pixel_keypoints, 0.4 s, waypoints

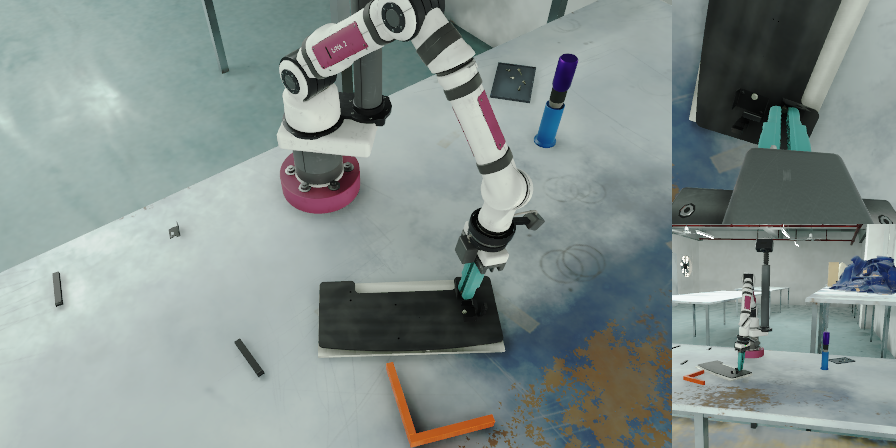R 228 113 968, -6 67 74, -26 -73 64, 6. Camera 857, -6 -65 -76

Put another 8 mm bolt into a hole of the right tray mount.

R645531502631603504627590500
